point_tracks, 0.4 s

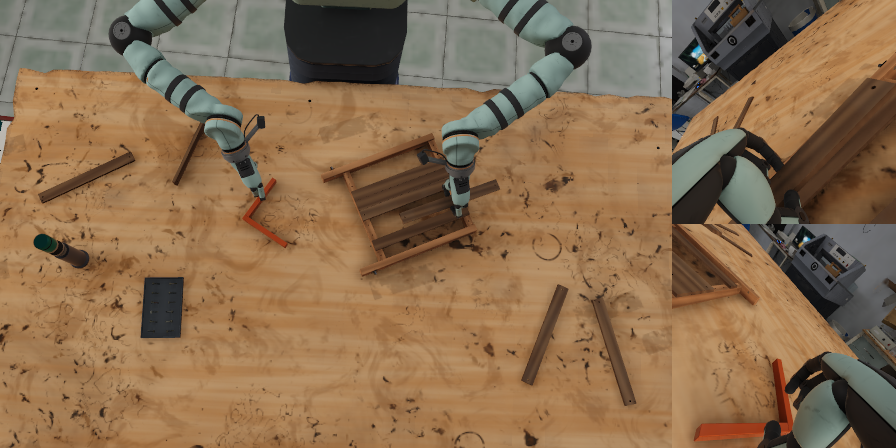R -187 -93 1447, 9 25 96, 33 91 -26, 21, tips 14 16 91, 14 63 92, 5 37 62. L 274 -53 1430, -9 21 97, -35 -92 16, 12, tips 14 -22 90, 15 -57 91, 5 -37 53. Base. Camera 1466, 1 -25 -97
0: (246.8, 168.2, 1.331)
1: (255.8, 177.3, 1.452)
2: (260.7, 192.3, 1.441)
3: (0.014, 0.016, 0.091)
4: (0.014, 0.063, 0.092)
5: (0.005, 0.037, 0.062)
10: (463.6, 187.7, 1.313)
11: (445.8, 194.8, 1.432)
12: (451.0, 207.1, 1.427)
13: (0.014, -0.022, 0.090)
14: (0.015, -0.057, 0.091)
15: (0.005, -0.037, 0.053)
base: (0.000, 0.000, 0.000)

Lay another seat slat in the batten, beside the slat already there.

0: (248.3, 168.7, 1.331)
1: (257.0, 177.6, 1.452)
2: (262.0, 192.8, 1.441)
10: (465.1, 188.4, 1.314)
11: (448.0, 197.7, 1.433)
12: (451.2, 205.3, 1.430)
13: (0.015, -0.033, 0.085)
14: (0.016, -0.048, 0.087)
base: (-0.007, -0.023, 0.000)
